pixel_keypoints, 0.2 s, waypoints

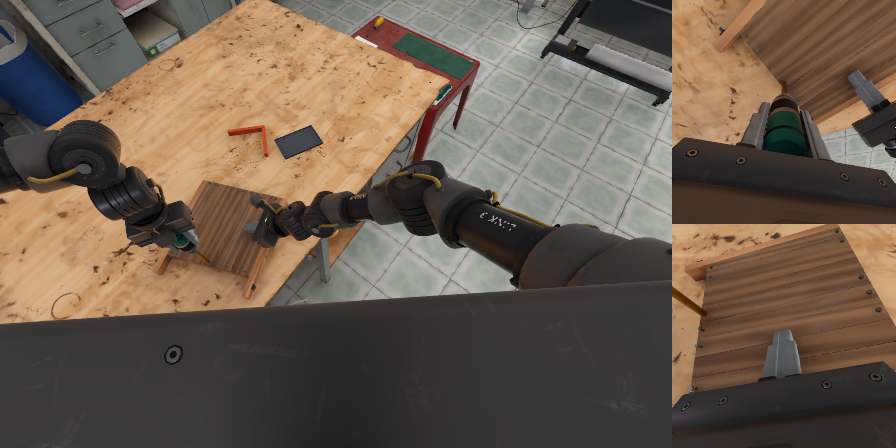R -246 13 825, -75 10 65, 26 -87 43, 0. L -351 42 667, 0 45 89, 91 -36 18, 35. Base. Camera 794, 0 -44 -90

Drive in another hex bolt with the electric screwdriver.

R441500508413511509416502509 L320491509358521505340531509 B500500500
